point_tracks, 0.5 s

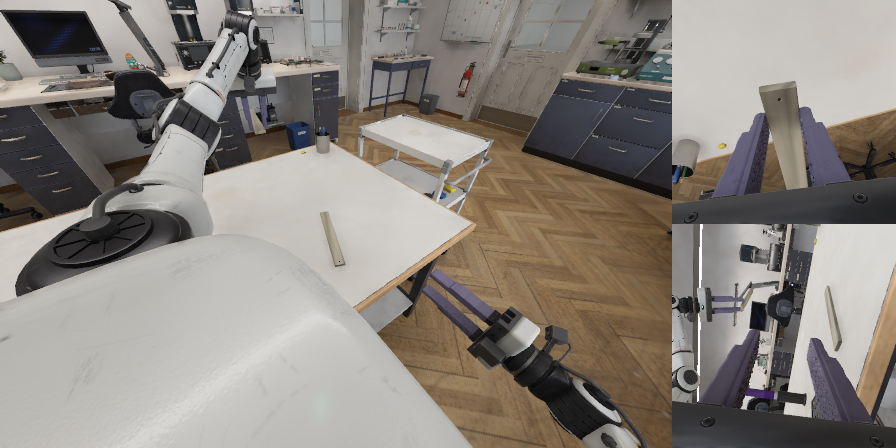R 213 131 488, -57 -55 61, 0 74 67, 50. L -257 -326 734, -17 41 89, -91 27 -30, 33. Base. Head 55 42. Camera 1322, 0 -74 -67
0: (487.0, 329.4, 0.415)
1: (437.7, 273.7, 0.464)
2: (428.2, 291.7, 0.511)
10: (250.7, 88.8, 0.627)
11: (248.4, 124.6, 0.726)
12: (264.8, 122.4, 0.742)
base: (0.000, 0.000, 0.000)
head: (0.961, 0.733)

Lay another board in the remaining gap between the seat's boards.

0: (487.1, 329.5, 0.415)
1: (437.8, 273.8, 0.464)
2: (428.3, 291.8, 0.511)
10: (250.5, 88.7, 0.626)
11: (253.4, 123.8, 0.731)
12: (259.6, 123.0, 0.737)
base: (-0.036, 0.000, 0.002)
